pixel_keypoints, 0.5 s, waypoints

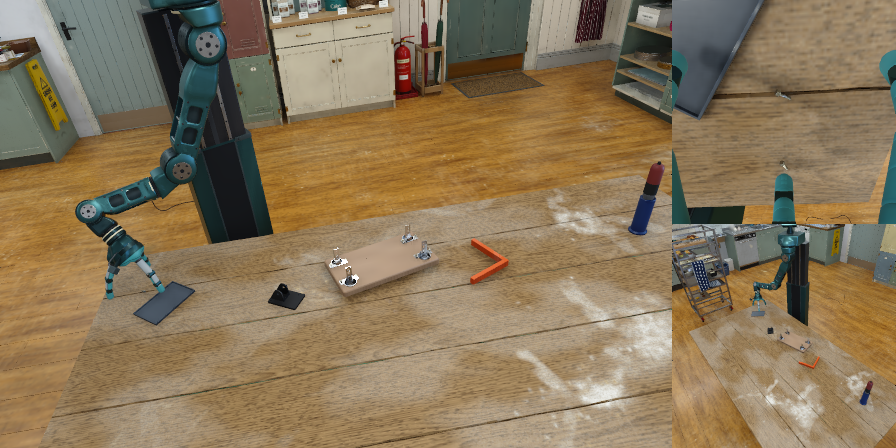R -579 169 1341, 11 82 56, -90 -17 41, 148, tips 0 -84 153, 73 42 153, -73 42 153. Base. Camera 870, -11 -82 -56

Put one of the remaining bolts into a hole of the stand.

R288534498322591504283575493t500513500i490495500m511495500 B500500500
